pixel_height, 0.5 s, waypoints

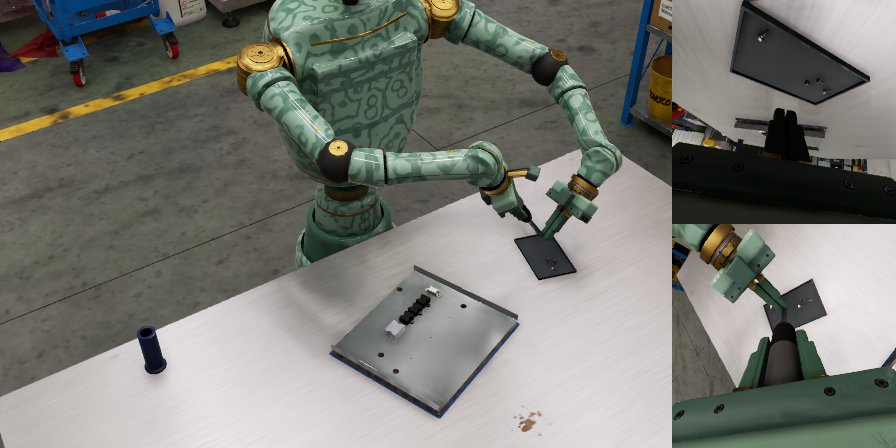R 344 1187 1447, 50 82 29, 8 29 -95, 29. L 429 1312 1498, -59 73 -34, 50 0 -86, 2. Base. Camera 1380, -4 64 77, 100 5 0

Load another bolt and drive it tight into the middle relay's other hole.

R518207193500500500471 L546233069500500499515 B500500500
